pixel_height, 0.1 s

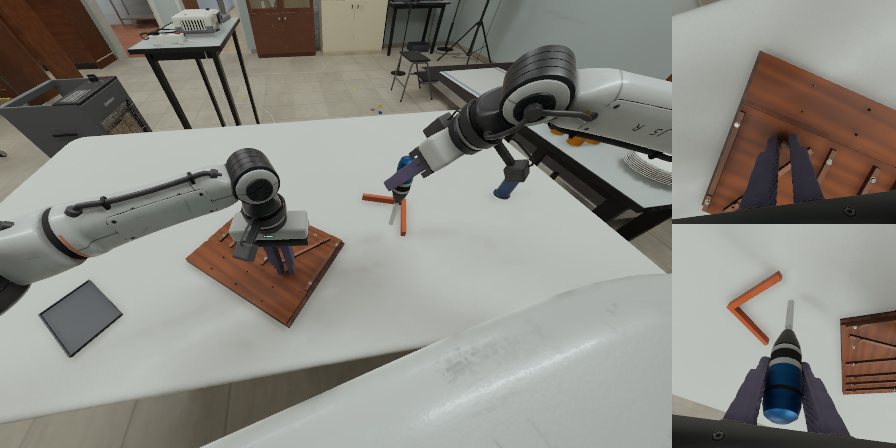R 135 312 386, -34 84 42, -78 0 -63, 37. L -114 456 251, 1 100 0, -100 1 -3, 14. Base. Head -20 50. Camera 493, 0 77 64, 100 0 0

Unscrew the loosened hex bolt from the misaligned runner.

R397178183500500500490 L285267038500554501500 B500500500
